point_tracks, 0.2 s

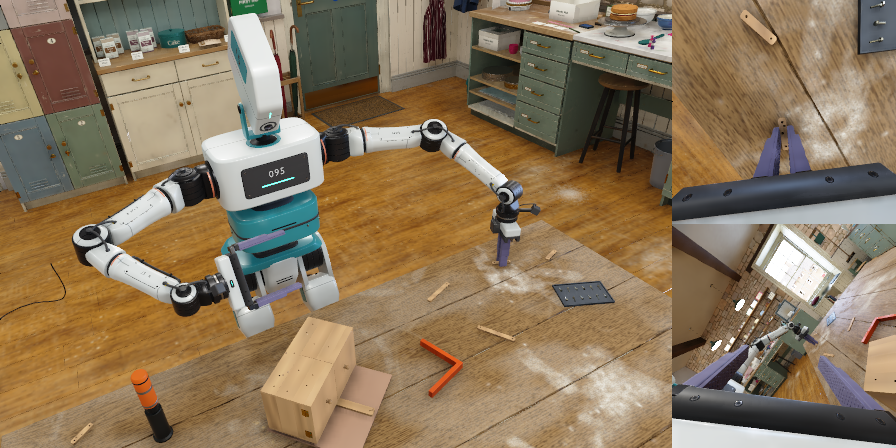R -120 90 1291, 87 -32 37, 29 95 15, 128. L 547 121 1721, 8 83 55, 6 54 -84, 13. Base. Camera 1854, -8 -83 -55
0: (241.3, 276.8, 1.246)
1: (277.6, 231.0, 1.279)
2: (295.6, 286.9, 1.302)
10: (504.3, 229.6, 1.655)
11: (502.4, 262.6, 1.707)
12: (499.1, 256.7, 1.735)
base: (0.000, 0.000, 0.000)

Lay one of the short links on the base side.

0: (241.9, 278.1, 1.250)
1: (278.6, 233.5, 1.278)
2: (295.5, 286.0, 1.308)
10: (504.7, 225.9, 1.647)
11: (502.1, 258.1, 1.705)
12: (500.1, 254.4, 1.722)
